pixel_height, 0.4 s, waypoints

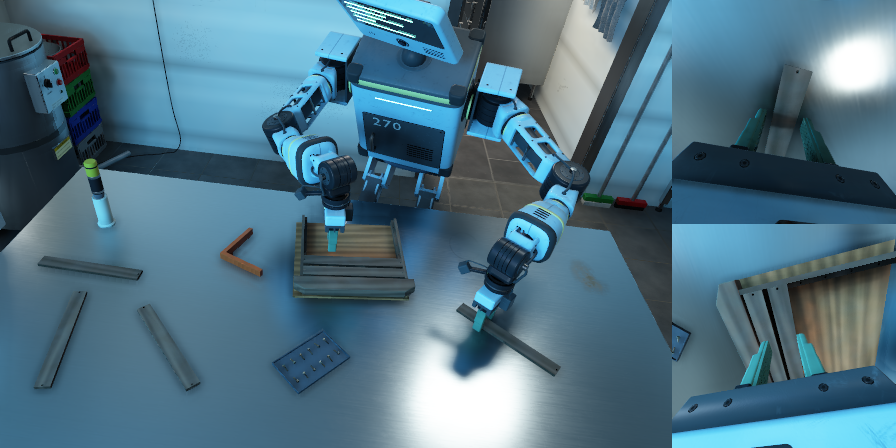R 50 831 964, 1 100 -1, -4 1 100, 36. L 432 923 806, -1 100 0, 69 1 73, 48. Base. Camera 937, 5 63 78, 100 -7 0

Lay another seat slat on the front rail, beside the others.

L483319014500500500467
